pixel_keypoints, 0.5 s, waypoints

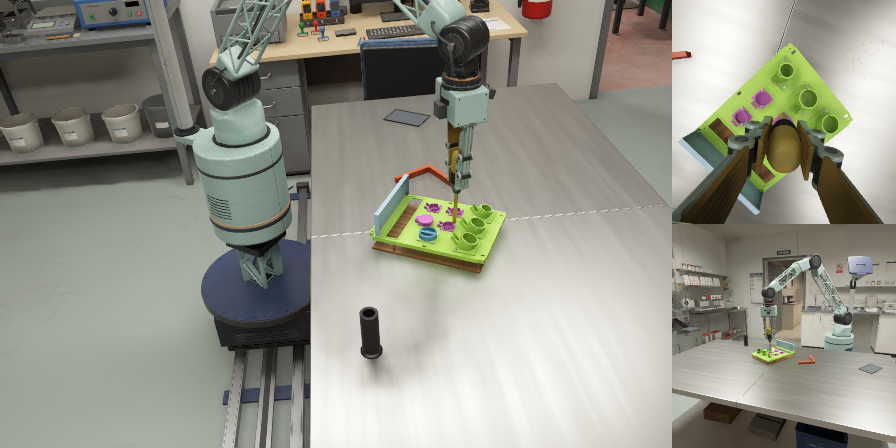R 301 -119 1455, 8 81 58, 24 54 -80, 34. Base. Camera 1708, -9 -82 -57

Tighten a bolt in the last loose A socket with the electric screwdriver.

R623357497617416495625429500 B500500500
